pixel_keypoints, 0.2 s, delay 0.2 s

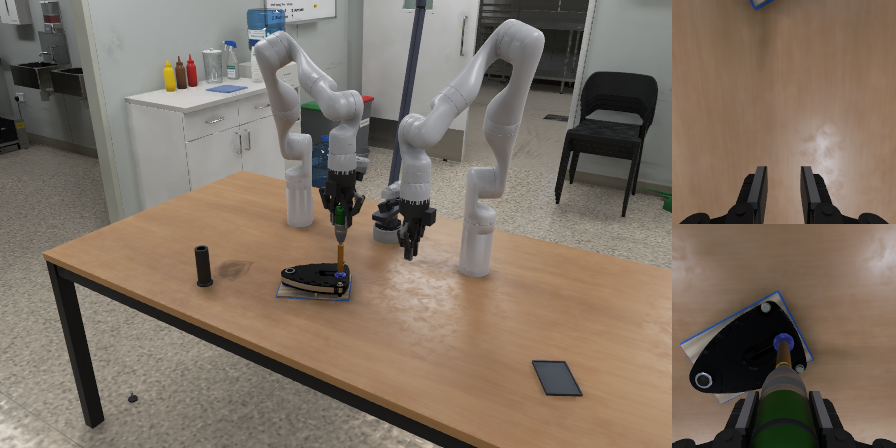R 15 -16 1529, -1 91 41, 84 23 -49, 35. L 193 64 1433, 0 91 42, 54 -35 77, 24. Camera 844, 0 -91 -42

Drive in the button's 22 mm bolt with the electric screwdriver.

R505432502501492497508495508 L577471500
